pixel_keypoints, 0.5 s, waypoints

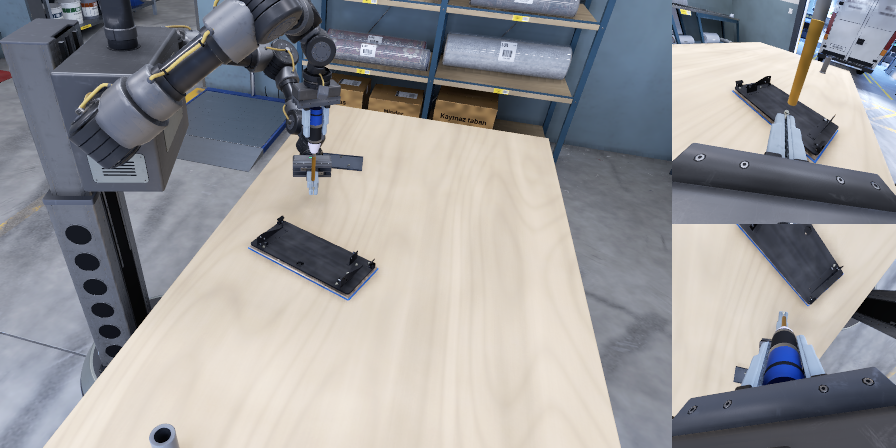R -54 -238 1227, -6 81 59, -91 20 -37, 35. L -63 -96 1336, 7 76 -65, -100 1 -10, 2. Base. Camera 1575, 6 -81 -59

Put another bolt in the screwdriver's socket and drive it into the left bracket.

R480294500486360499470364502 L475404500474447500478447500 B500500500
